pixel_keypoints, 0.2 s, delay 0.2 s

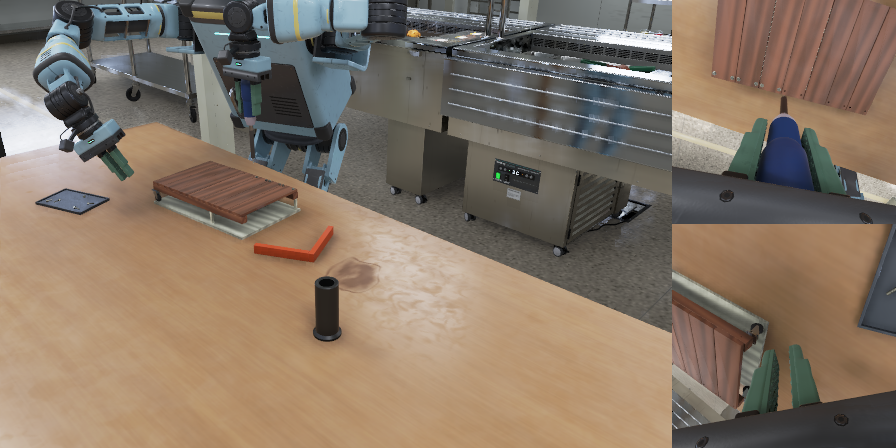R -511 -123 1485, 51 76 40, -85 40 34, 12. L -202 -270 1432, 0 90 44, -79 -26 55, 34. Base. Camera 619, 0 -90 -44

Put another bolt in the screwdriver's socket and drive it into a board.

R251361492276430493268429499 L410248500407324497420329502 B500500500
